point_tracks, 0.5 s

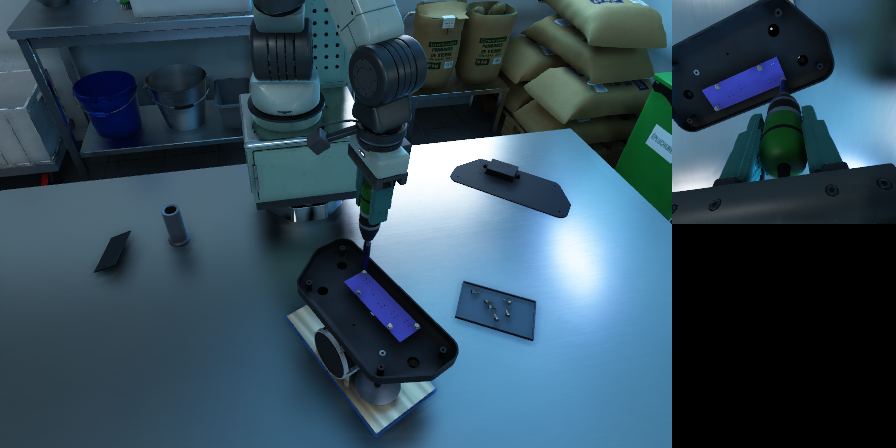R 56 -27 717, -3 72 69, -40 -65 65, 35. Camera 1517, 2 -72 -69
0: (378.2, 140.7, 0.634)
1: (378.7, 216.7, 0.699)
2: (362.8, 194.8, 0.735)

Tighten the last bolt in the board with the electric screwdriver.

0: (375.9, 145.1, 0.639)
1: (375.8, 218.4, 0.707)
2: (362.7, 200.4, 0.737)
